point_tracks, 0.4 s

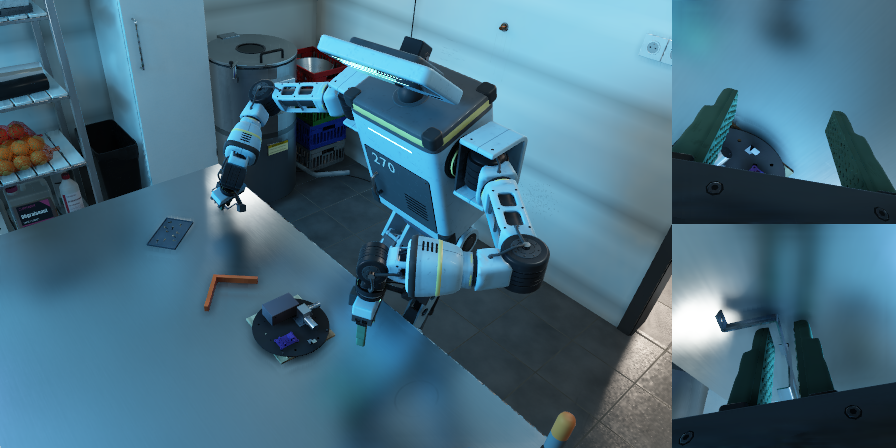R -391 -68 1887, -32 41 86, -68 54 -51, 17. L 71 249 1279, -5 80 60, -35 55 -76, 69. Base. Camera 1113, 5 -80 -60
0: (228.5, 187.6, 1.784)
1: (227.5, 200.8, 1.896)
2: (219.2, 206.3, 1.877)
10: (369.3, 291.5, 1.207)
11: (359.1, 341.4, 1.245)
12: (370.6, 315.0, 1.313)
base: (0.000, 0.000, 0.000)

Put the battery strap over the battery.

0: (228.5, 187.6, 1.784)
1: (226.4, 201.5, 1.893)
2: (220.3, 205.6, 1.880)
